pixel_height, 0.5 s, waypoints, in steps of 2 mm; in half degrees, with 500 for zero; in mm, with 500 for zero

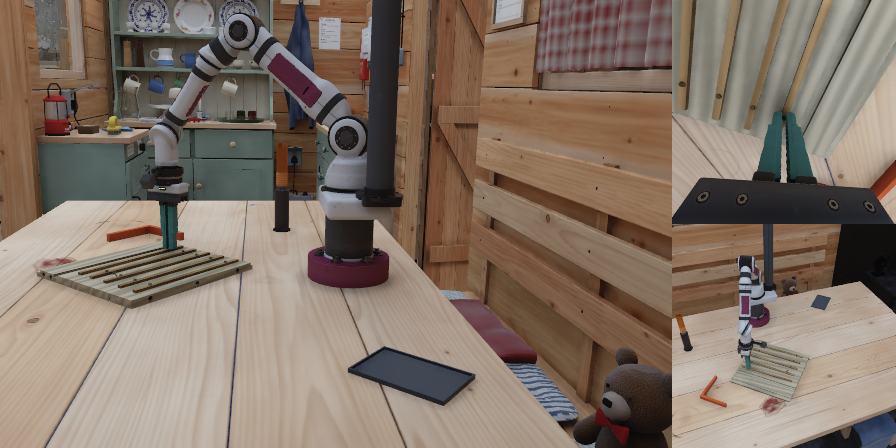R -366 355 1340, 0 100 0, -94 0 34, 5. Camera 1149, 1 22 98, 100 -2 0

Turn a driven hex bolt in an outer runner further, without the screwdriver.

R169247392500497500496
